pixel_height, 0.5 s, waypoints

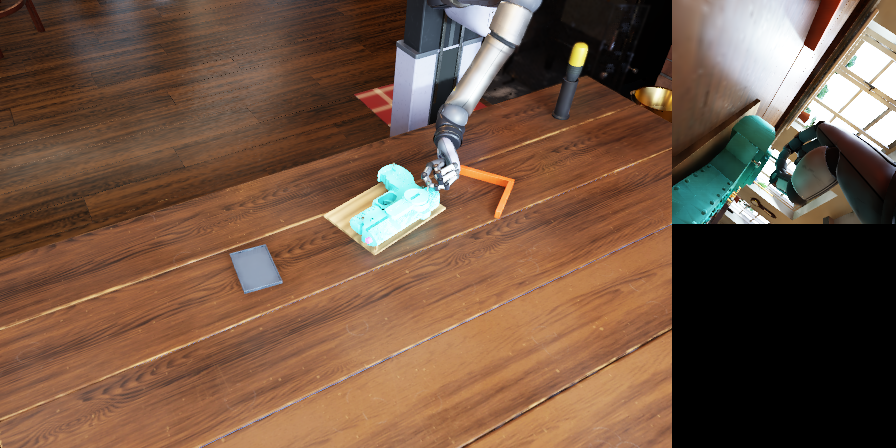R 206 815 1039, -76 33 -56, 59 0 -80, 0, tips 14 35 90, 16 45 92, 5 38 53, -8 36 47. Base. Camera 884, 1 67 74, 100 -1 0

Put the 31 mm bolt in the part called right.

R426185066499500501500t501504498i501496498m500500501r500500501 B500500500
